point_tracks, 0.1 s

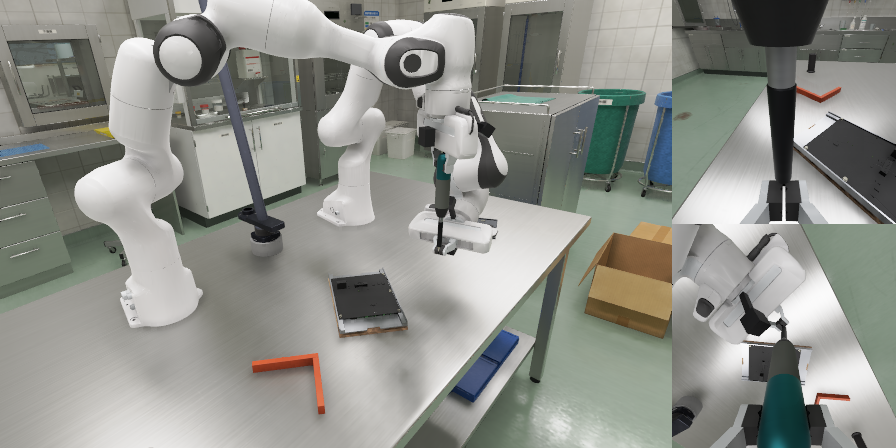R 230 -128 859, 4 91 41, 22 39 -89, 31. L 249 61 954, -53 57 -63, -83 -18 53, 2. Camera 585, -5 -91 -41
0: (445.9, 105.6, 0.810)
1: (436.8, 160.4, 0.882)
2: (447.8, 166.4, 0.836)
10: (456.3, 220.0, 1.030)
11: (435.0, 247.6, 0.960)
12: (443.9, 249.5, 0.948)

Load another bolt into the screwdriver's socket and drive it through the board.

0: (446.3, 106.6, 0.811)
1: (440.2, 163.0, 0.869)
2: (444.7, 165.4, 0.851)
10: (456.5, 219.6, 1.029)
11: (435.6, 247.1, 0.959)
12: (443.8, 248.9, 0.948)
